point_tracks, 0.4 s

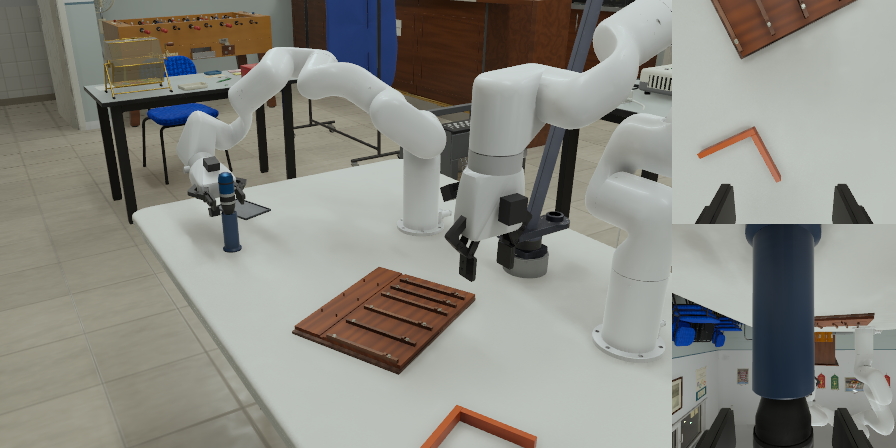R -273 -63 1610, 50 55 -67, 86 -22 46, 66. L 230 55 985, 2 91 40, 88 -21 43, 66. Camera 688, -3 -92 -39
0: (207.8, 173.9, 1.691)
1: (208.8, 201.3, 1.590)
2: (241.3, 194.4, 1.629)
10: (491.9, 185.6, 0.936)
11: (507.6, 252.8, 1.003)
12: (463.6, 266.3, 0.966)

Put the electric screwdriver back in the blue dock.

0: (198.0, 160.1, 1.735)
1: (198.3, 185.9, 1.634)
2: (230.3, 179.6, 1.674)
10: (492.0, 185.5, 0.936)
11: (507.7, 252.8, 1.003)
12: (463.7, 266.3, 0.966)
